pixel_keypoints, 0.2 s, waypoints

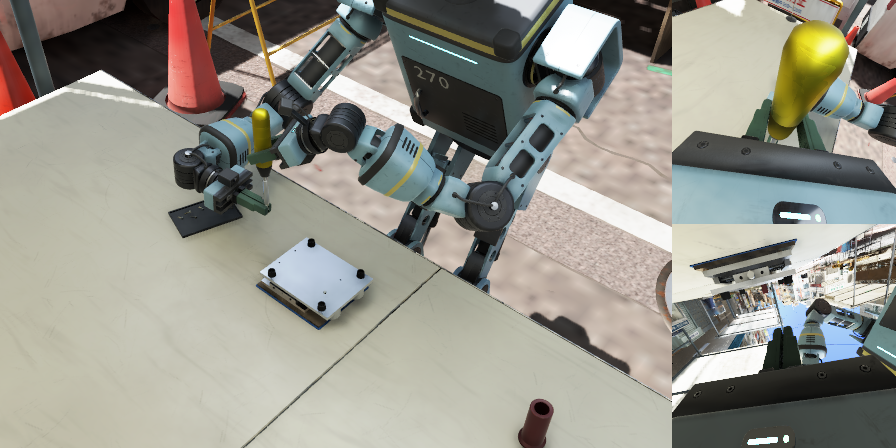R -154 -35 1571, 83 43 -35, 55 -56 62, 2. L -154 -143 1473, -81 16 57, 36 -62 69, 35. Base. Camera 1136, 0 -74 -67

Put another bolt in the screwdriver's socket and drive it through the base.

R384440500425476501430471499 L469374502428386499418404504
